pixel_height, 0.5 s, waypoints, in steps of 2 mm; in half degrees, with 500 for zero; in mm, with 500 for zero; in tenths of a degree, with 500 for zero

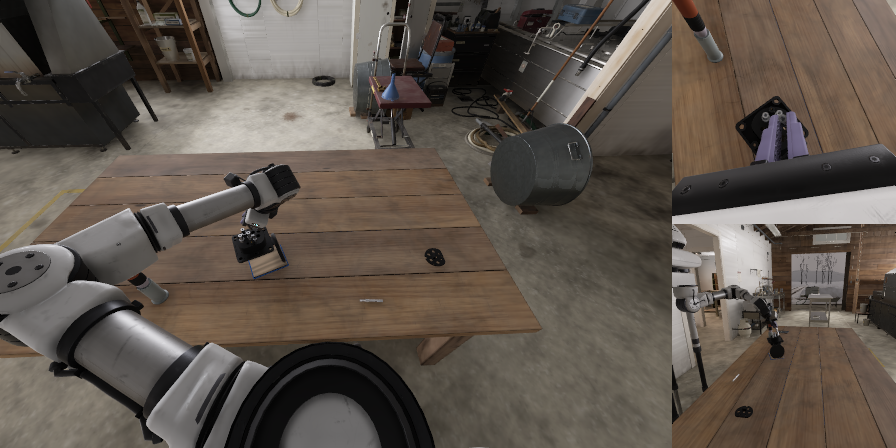R -251 491 461, -61 75 26, 6 -27 96, 9. Base. Camera 1476, 0 75 67, 100 0 0

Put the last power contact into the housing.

R246219488501502498491 B500500500
